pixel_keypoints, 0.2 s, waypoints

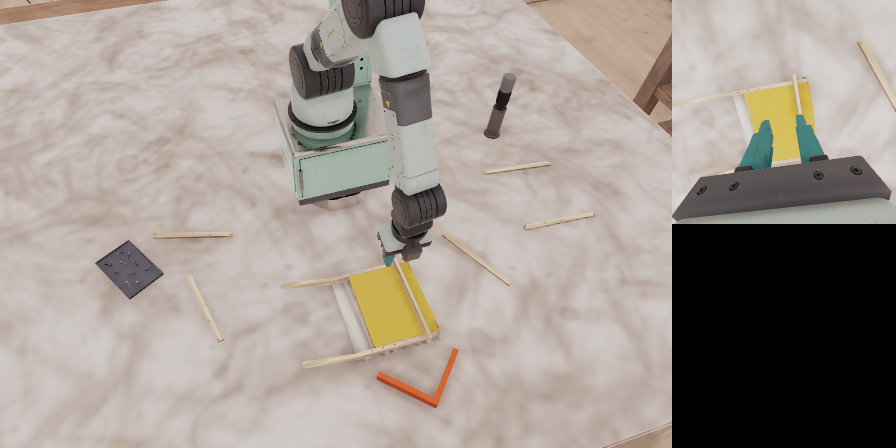R 128 68 1039, -6 47 88, 96 -23 18, 34. Camera 1010, 0 -62 -78

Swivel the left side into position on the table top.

R566518517544558516567549516
